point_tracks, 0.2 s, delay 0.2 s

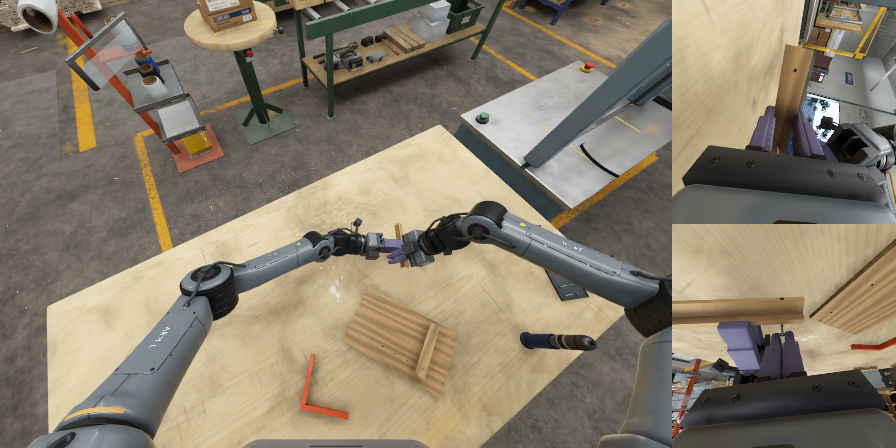R 179 110 706, -54 42 73, 18 90 -39, 6. L 207 76 745, 97 8 21, 22 -44 -87, 28. Base. Head 0 64. Camera 789, 0 -44 -90
0: (423.4, 244.4, 0.619)
1: (390.8, 253.9, 0.711)
2: (393.1, 261.9, 0.701)
10: (363.2, 243.5, 0.720)
11: (400.8, 243.2, 0.724)
12: (394.1, 248.1, 0.766)
base: (0.000, 0.000, 0.000)
head: (0.002, 1.118)

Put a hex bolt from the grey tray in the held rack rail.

0: (424.9, 244.6, 0.620)
1: (392.4, 254.9, 0.711)
2: (394.2, 261.2, 0.703)
10: (363.1, 243.5, 0.720)
11: (398.7, 244.6, 0.736)
12: (395.9, 246.7, 0.754)
head: (0.004, 1.118)
